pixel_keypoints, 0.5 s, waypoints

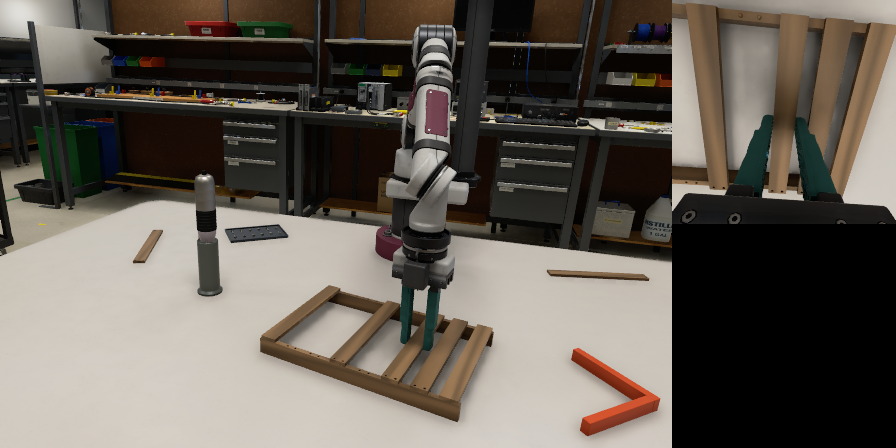R 123 173 744, -3 95 30, 88 17 -45, 24. Camera 428, 3 -95 -31

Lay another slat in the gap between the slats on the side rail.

R586551498561653502598669493
